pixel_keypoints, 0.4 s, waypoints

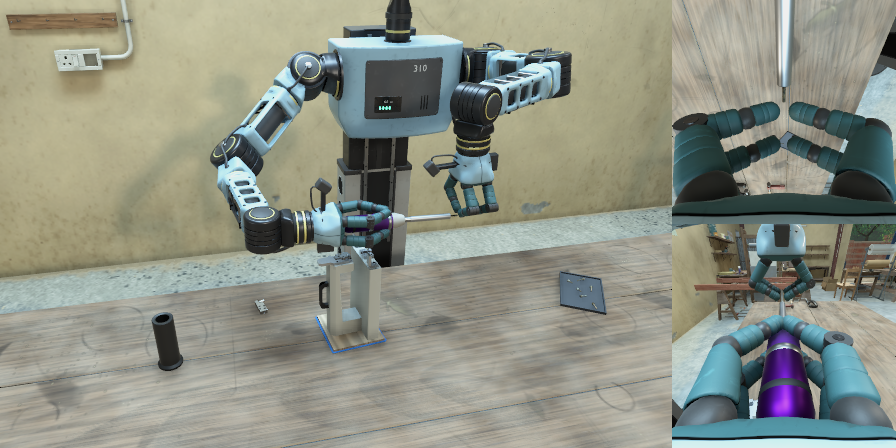R 86 -5 949, 98 -7 18, 19 45 -87, 0, tips 19 -6 129, 19 5 131, -19 11 130, -19 -12 131. L 254 -14 986, 6 88 47, -21 -45 87, 6, tips 19 11 109, 19 -11 109, -19 -11 109, -19 11 109. Base. Camera 709, 0 -89 -46

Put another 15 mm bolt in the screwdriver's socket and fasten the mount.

R479483489541485496544492496t499508496i500485492m500487495r500514494 L638401501630483501637491501t500500500i500500500m500499500r500501500 B500500500
